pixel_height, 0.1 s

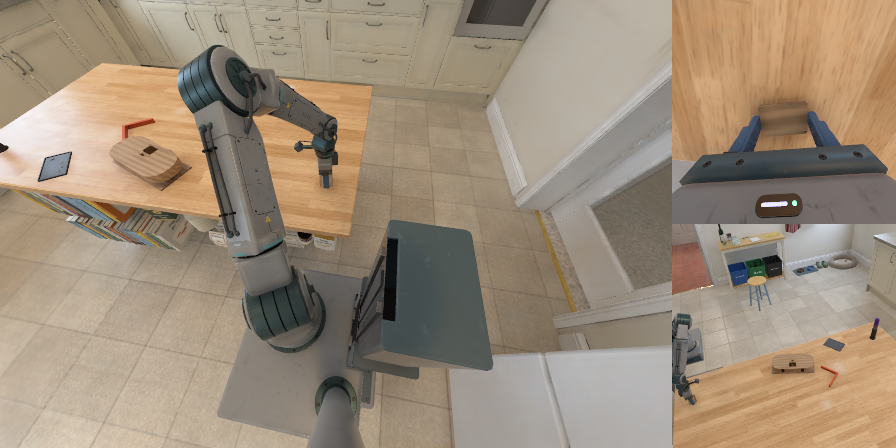R -38 642 609, 0 100 0, -5 0 100, 67. Base. Head -80 58. Camera 667, 0 85 53, 100 0 0

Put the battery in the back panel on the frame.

R325177028500500500496 B500500500 E501500
